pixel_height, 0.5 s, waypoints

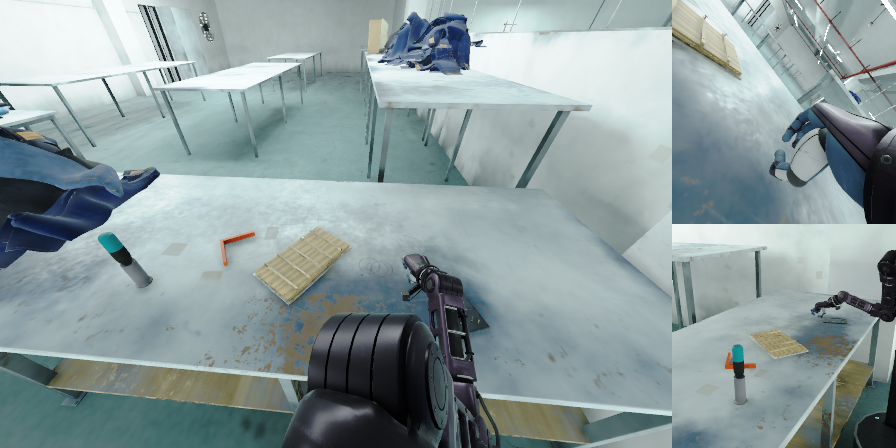R 223 576 467, 5 93 37, -18 -35 92, 6, tips 15 26 91, 15 53 91, 5 36 62, -8 34 55, -18 33 49. Base. Head -70 39. Camera 640, 0 63 78, 100 0 0

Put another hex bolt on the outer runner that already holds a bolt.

R452290054474549540499t500501500m500500500r500500500l500500500 B500500500 E500500
